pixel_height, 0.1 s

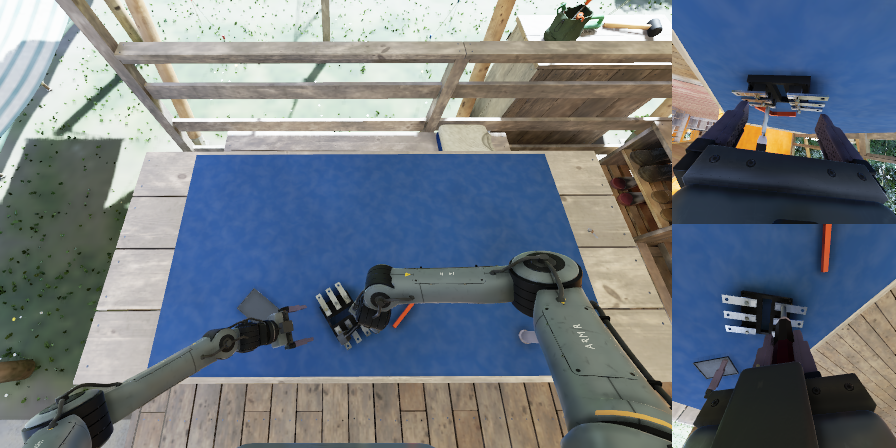R 86 856 41, 0 100 -1, 78 0 -62, 27. L -104 955 25, 72 67 19, -26 0 97, 94. Base. Head 0 68. Camera 1066, 0 93 37, 100 0 0

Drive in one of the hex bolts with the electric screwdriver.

R363316205501500500482 L304323110
